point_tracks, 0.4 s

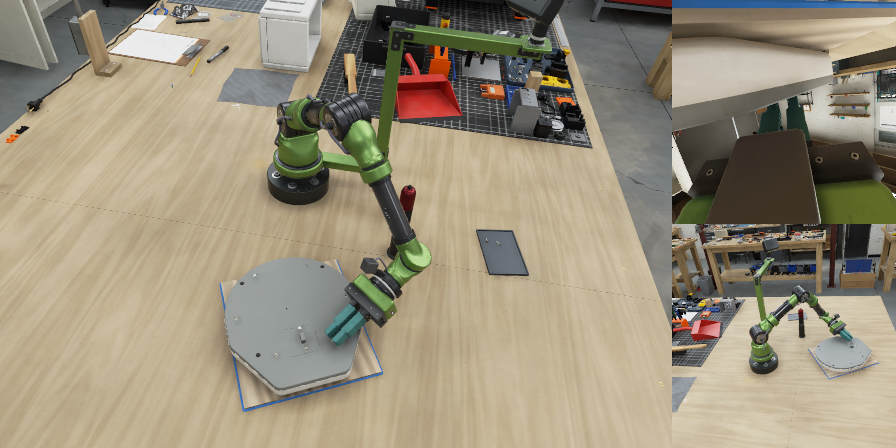R -1 216 963, -72 67 -18, 65 56 -52, 12. Camera 896, 5 -71 -70
0: (378.1, 291.1, 0.985)
1: (329.4, 328.4, 0.971)
2: (340.0, 339.4, 0.954)

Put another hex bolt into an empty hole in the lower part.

0: (381.7, 285.4, 0.976)
1: (333.4, 324.0, 0.963)
2: (344.4, 334.9, 0.946)
